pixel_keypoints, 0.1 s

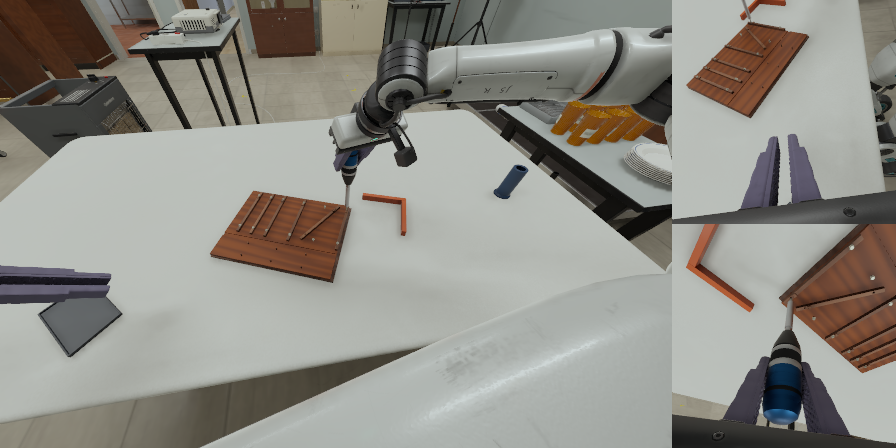R 26 -147 536, -22 16 96, -91 31 -26, 38. L -401 104 379, 59 22 78, 41 75 -52, 12. Base. Head -20 50. Camera 492, 0 -64 -77

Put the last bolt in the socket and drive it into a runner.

R527368502518405499501412504 L138589501 B500500500
